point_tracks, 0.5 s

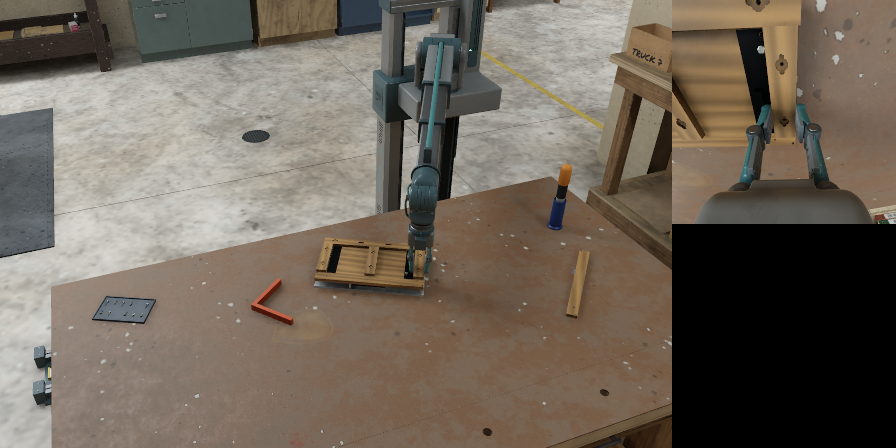R 238 121 1866, 2 83 56, 99 6 -13, 28. Base. Camera 1209, -2 -83 -56
0: (420.2, 231.0, 1.798)
1: (409.8, 264.8, 1.869)
2: (426.6, 266.0, 1.863)
base: (0.000, 0.000, 0.000)

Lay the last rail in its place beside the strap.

0: (420.9, 231.6, 1.798)
1: (412.0, 265.4, 1.868)
2: (425.5, 266.3, 1.863)
